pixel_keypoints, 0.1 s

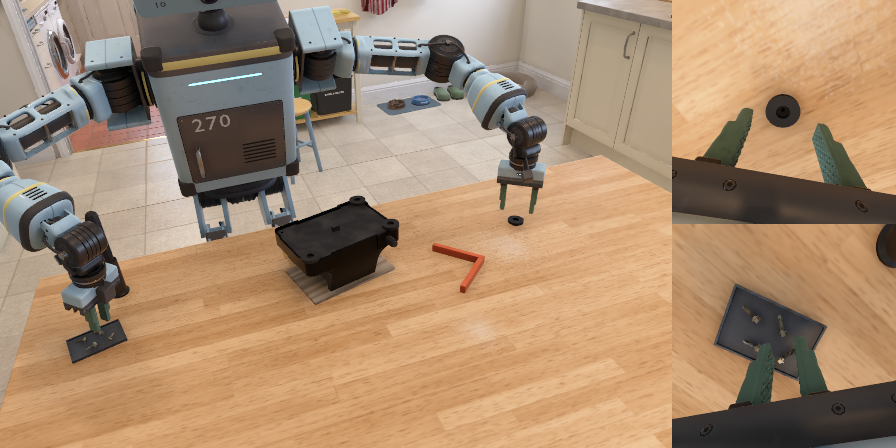R -508 207 1136, -9 81 58, 33 -53 78, 22. L 478 -46 1392, 7 84 54, -92 -16 37, 62. Base. Camera 1550, -7 -84 -53

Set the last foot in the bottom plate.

R255580500 L684412500664470500693476502
